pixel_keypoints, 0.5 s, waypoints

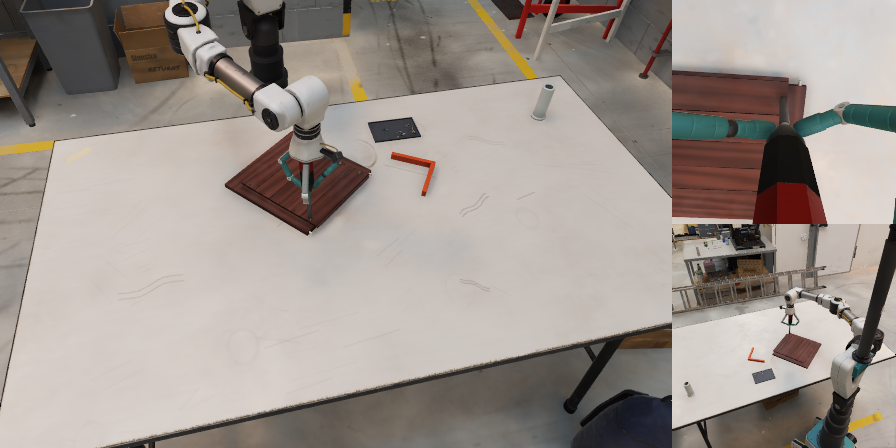R -69 -69 1272, -3 66 75, -89 33 -32, 17, tips 0 -14 166, 14 8 166, -13 8 166. Base. Camera 1783, 1 -66 -76

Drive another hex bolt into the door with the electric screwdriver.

R473407501476458499469462503t500509494i484493490m515492490 B500500500
